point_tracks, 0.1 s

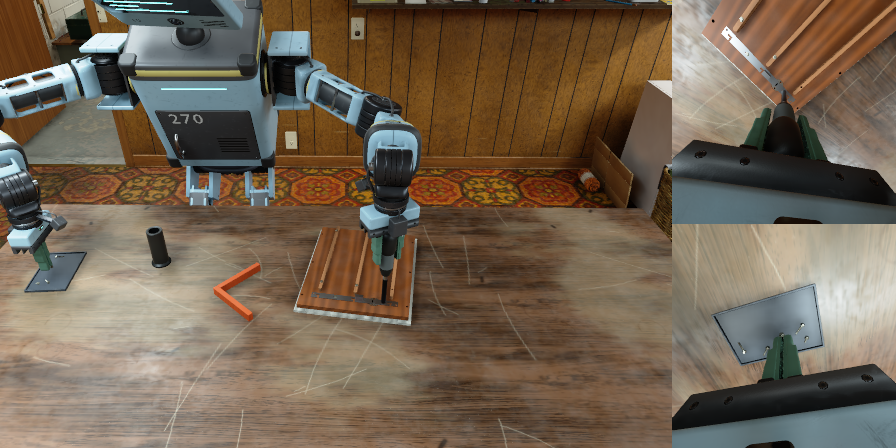R -703 97 1260, 0 82 57, 1 57 -82, 2. L 107 65 1093, 0 82 57, 92 -23 33, 36. Base. Camera 1587, 0 -83 -56
0: (27.7, 222.2, 1.192)
1: (46.4, 260.3, 1.269)
2: (42.4, 266.0, 1.251)
10: (389.2, 205.9, 1.025)
11: (397.6, 250.8, 1.103)
12: (374.0, 257.4, 1.084)
base: (0.000, 0.000, 0.000)

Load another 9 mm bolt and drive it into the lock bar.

0: (27.7, 222.2, 1.193)
1: (46.3, 260.5, 1.269)
2: (42.6, 265.7, 1.253)
10: (388.7, 205.5, 1.025)
11: (390.1, 252.8, 1.095)
12: (381.6, 255.2, 1.089)
